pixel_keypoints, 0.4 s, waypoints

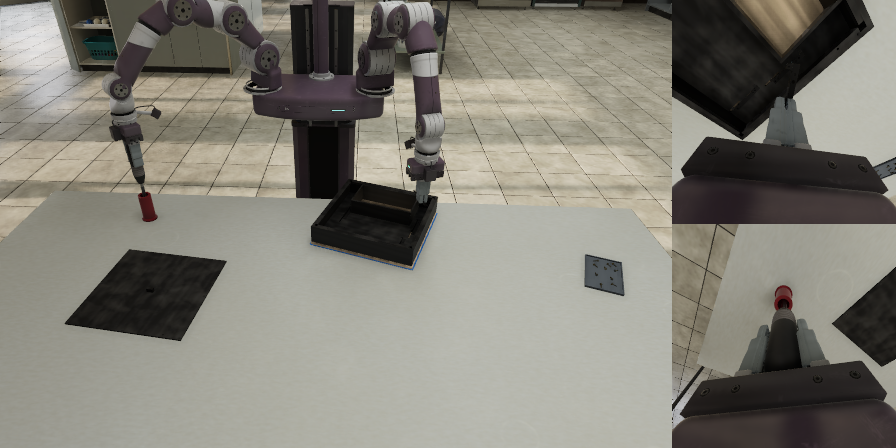R -603 -193 1460, 0 83 57, 63 44 -64, 35. L 250 -78 1410, 1 81 59, 97 -14 18, 2. Base. Camera 877, 0 -83 -56

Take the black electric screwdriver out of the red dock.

R287311469294366468300374472 L553414505557467505546466509 B500500500
